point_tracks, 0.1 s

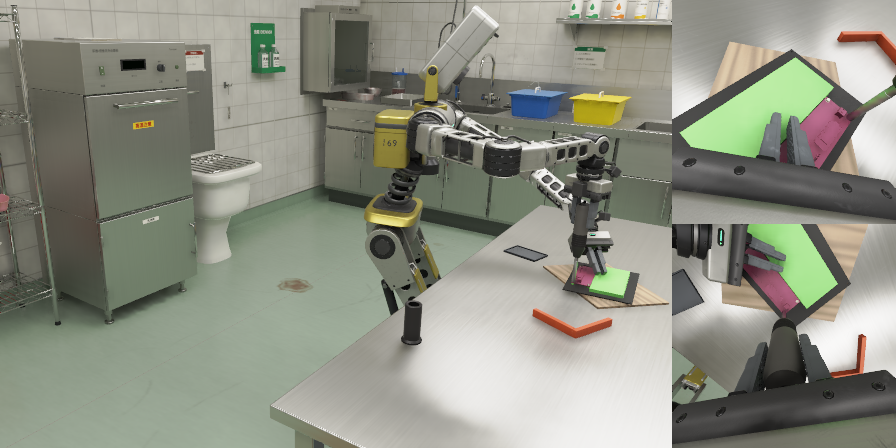R 668 -7 1622, -1 95 31, 54 27 -80, 37. L 758 133 1718, 5 82 -57, -100 0 -8, 9. Base. Camera 1443, 2 -95 -31
0: (587.8, 177.2, 1.585)
1: (572.4, 217.5, 1.645)
2: (590.8, 223.1, 1.600)
10: (587.0, 234.5, 1.786)
11: (594.1, 269.4, 1.716)
12: (603.9, 269.3, 1.719)
base: (0.000, 0.000, 0.000)

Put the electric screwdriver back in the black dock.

0: (588.6, 175.8, 1.582)
1: (574.5, 216.6, 1.639)
2: (589.8, 221.3, 1.601)
10: (586.5, 235.9, 1.787)
11: (593.2, 271.1, 1.719)
12: (603.1, 271.0, 1.722)
